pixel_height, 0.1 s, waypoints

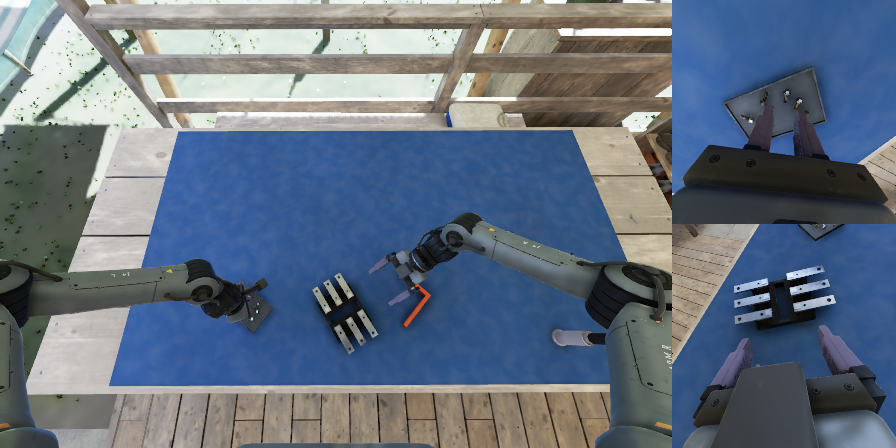R 141 796 126, -64 67 -38, -50 1 86, 94. L -274 855 72, 0 100 0, 36 0 -93, 30. Base. Head 0 68. Camera 904, 0 93 37, 100 0 0

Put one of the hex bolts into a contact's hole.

R383284107 L247305047500500500492 B501500500 E496500
